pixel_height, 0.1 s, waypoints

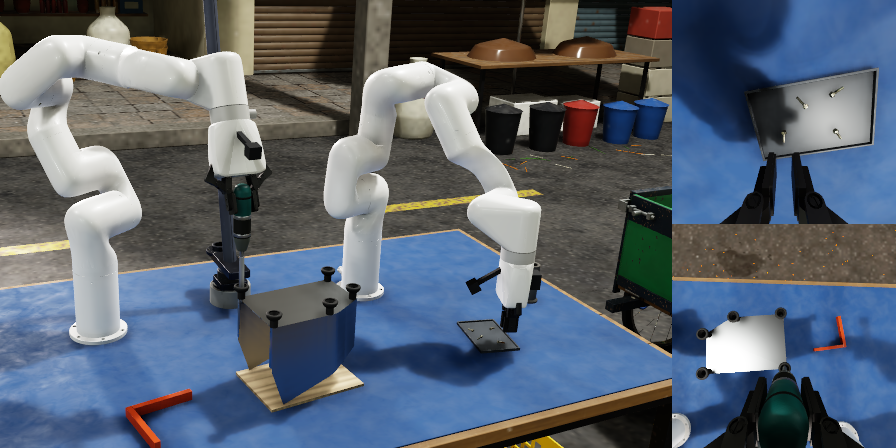R -156 498 1493, 19 92 -34, -88 1 -47, 34. L 435 818 1683, 1 100 0, -7 0 100, 15. Camera 882, 2 34 94, 100 -5 0

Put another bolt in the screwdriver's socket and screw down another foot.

R241202379500500500466 L507320059501500489495
